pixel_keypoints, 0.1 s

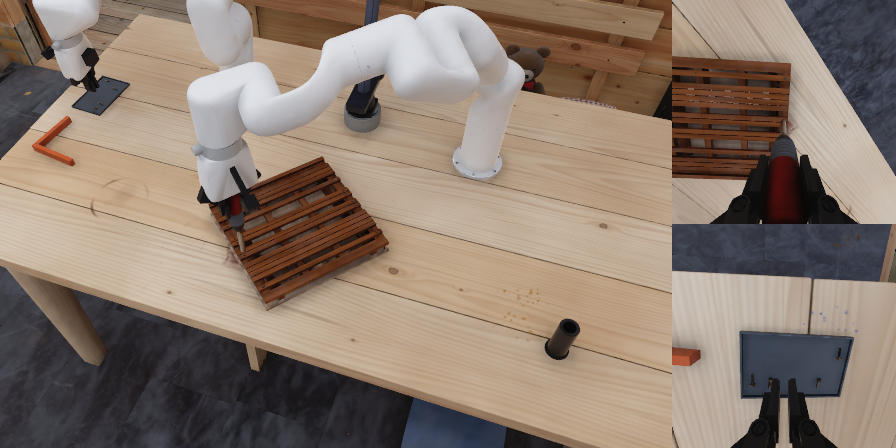R -683 -394 1666, 3 54 84, 30 -81 51, 8. L -203 -42 1184, 1 64 77, -84 43 -35, 31. Camera 1122, -1 -62 -78

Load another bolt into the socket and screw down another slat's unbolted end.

R249228523256284520263271523 L388401499392470504401463495
